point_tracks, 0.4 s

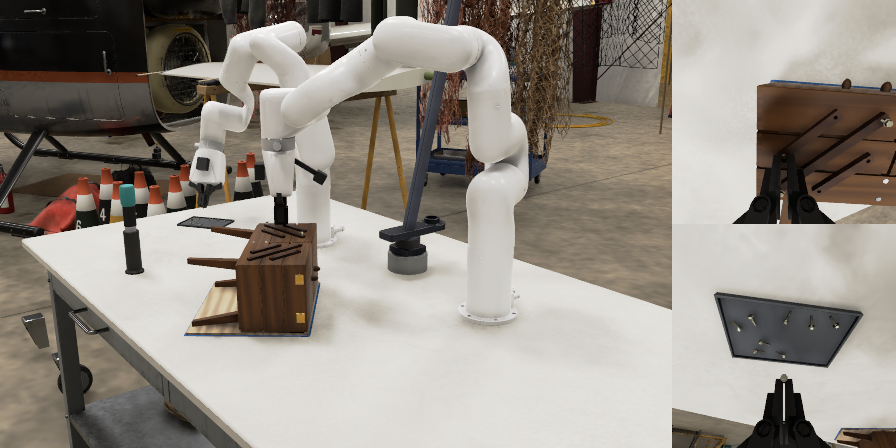R -404 -75 2305, -12 98 -14, 97 9 -22, 2. L -126 -25 1739, 2 96 28, 2 28 -96, 6. Camera 635, -2 -96 -27
0: (208.3, 160.0, 2.322)
1: (199.2, 198.0, 2.308)
2: (205.8, 198.6, 2.303)
10: (278.1, 160.7, 1.705)
11: (279.8, 213.5, 1.726)
12: (280.3, 210.5, 1.751)

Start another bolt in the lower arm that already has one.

0: (208.3, 160.0, 2.322)
1: (199.4, 198.0, 2.307)
2: (205.6, 198.5, 2.303)
10: (280.8, 160.9, 1.715)
11: (278.9, 212.8, 1.742)
12: (286.1, 211.3, 1.754)
